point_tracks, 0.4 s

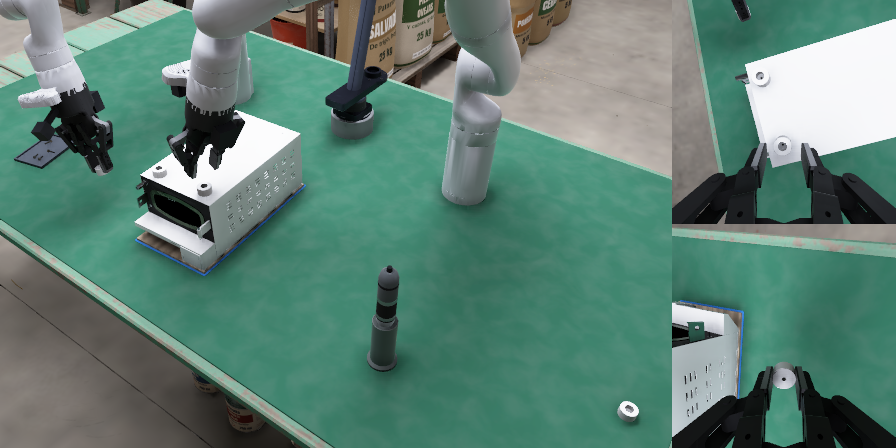R -458 -124 1241, 23 84 49, -88 -4 48, 24. L -223 -106 1087, -24 61 75, 74 -39 55, 39. Camera 826, 1 -76 -65
0: (70.2, 100.3, 1.183)
1: (105.1, 158.5, 1.231)
2: (88.9, 158.7, 1.252)
10: (208.9, 107.1, 0.997)
11: (217.2, 154.6, 1.103)
12: (187.5, 166.2, 1.071)

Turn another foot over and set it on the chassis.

0: (77.0, 73.1, 1.165)
1: (119.2, 127.2, 1.179)
2: (114.4, 131.5, 1.192)
10: (242.6, 115.6, 0.975)
11: (225.6, 140.2, 1.087)
12: (197.5, 152.1, 1.052)
